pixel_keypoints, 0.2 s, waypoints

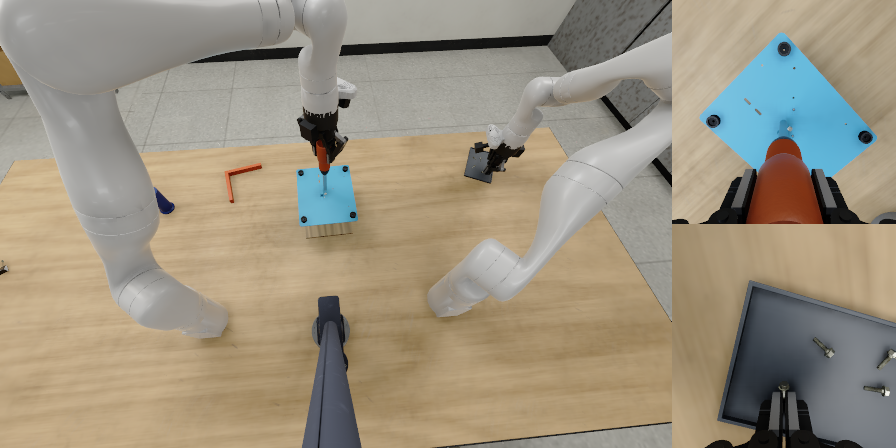R 551 -198 990, 0 47 88, 10 -88 47, 1. L -32 -183 696, 1 47 88, 79 54 -29, 37. Camera 807, 0 -47 -88

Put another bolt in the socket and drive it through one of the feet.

R670380499651418502651415497 L484337512489396518484391503
